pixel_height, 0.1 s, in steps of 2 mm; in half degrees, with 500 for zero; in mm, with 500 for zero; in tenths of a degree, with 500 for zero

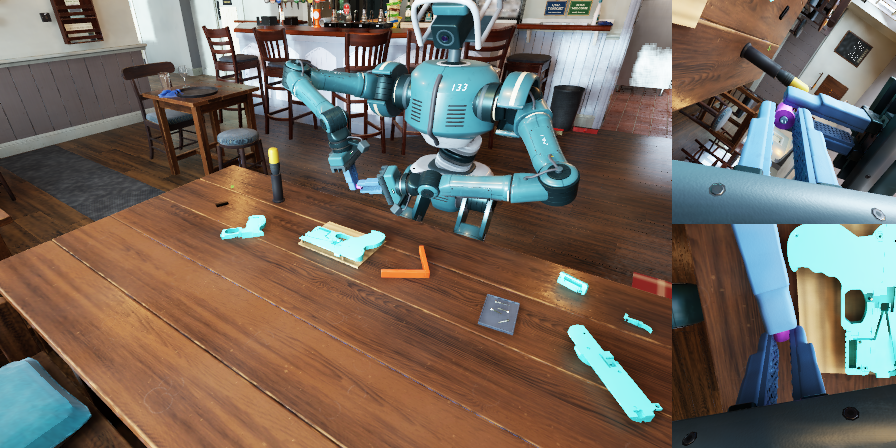R 43 502 1085, 27 96 5, -46 17 -87, 11. L 70 503 1070, -84 24 49, -36 -92 -16, 16. Base. Camera 1443, -1 51 86, 100 3 0

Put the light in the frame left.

R353183471500500500489 L362185470500500500510
